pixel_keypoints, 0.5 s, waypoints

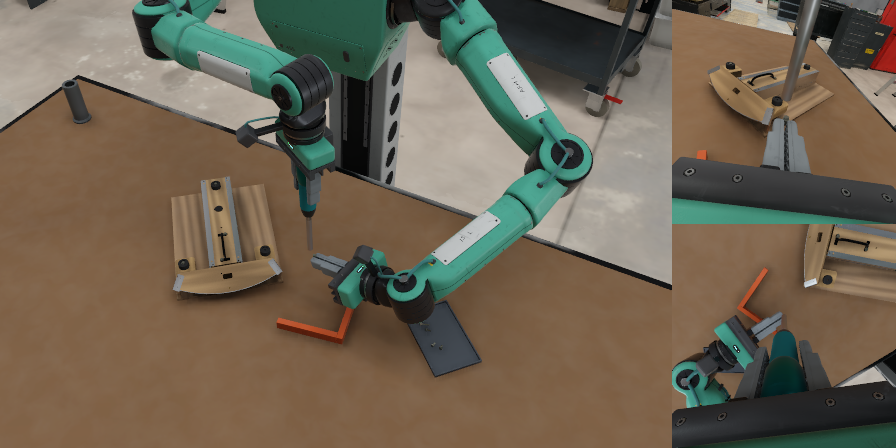R -49 -58 1066, 0 68 73, -53 -62 58, 34. L -31 71 1198, -76 -25 61, 61 -61 51, 2. Base. Camera 1034, 0 -69 -73

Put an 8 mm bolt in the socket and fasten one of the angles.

R467362499473452508467441491 L530582502484546502475559499 B500500500
